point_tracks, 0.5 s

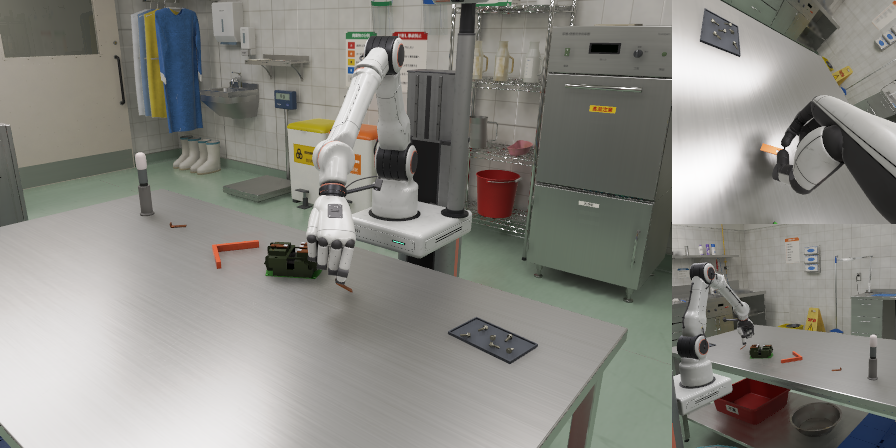R 5 131 1328, -7 94 34, 6 35 -94, 0, tips 24 50 155, 26 80 157, 9 63 90, -14 59 80, -31 59 72. Base. Camera 598, -1 -95 -33
0: (341.0, 231.2, 1.287)
1: (336.8, 277.1, 1.338)
2: (337.4, 280.9, 1.319)
3: (0.024, 0.050, 0.155)
4: (0.026, 0.080, 0.157)
5: (0.009, 0.063, 0.090)
6: (-0.014, 0.059, 0.080)
7: (-0.031, 0.059, 0.072)
base: (0.000, 0.000, 0.000)

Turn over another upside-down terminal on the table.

0: (349.6, 230.0, 1.287)
1: (336.4, 274.4, 1.338)
2: (336.2, 278.1, 1.319)
3: (0.025, 0.060, 0.150)
4: (0.027, 0.072, 0.152)
5: (0.009, 0.064, 0.089)
6: (-0.015, 0.061, 0.080)
